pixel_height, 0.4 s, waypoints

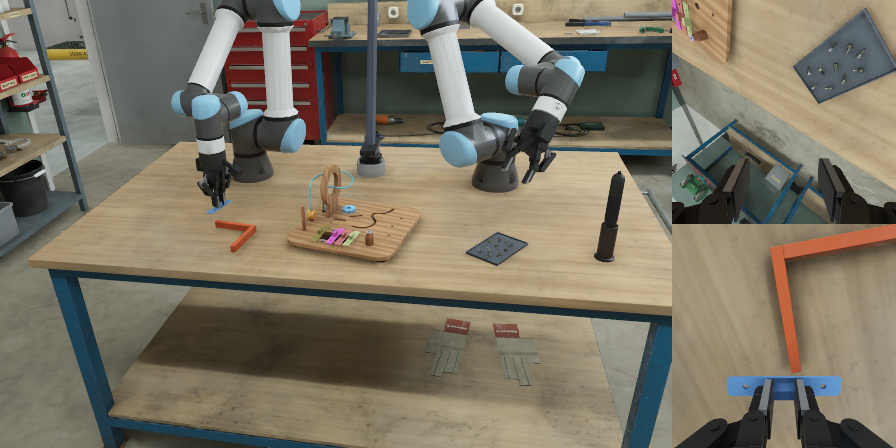R -380 705 1578, -2 100 1, -50 0 -87, 17. L 424 574 1370, -51 75 -43, 83 55 -2, 56. Camera 796, -2 46 89, 100 5 0

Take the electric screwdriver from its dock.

R238205093500497499493 L556159244520465540501
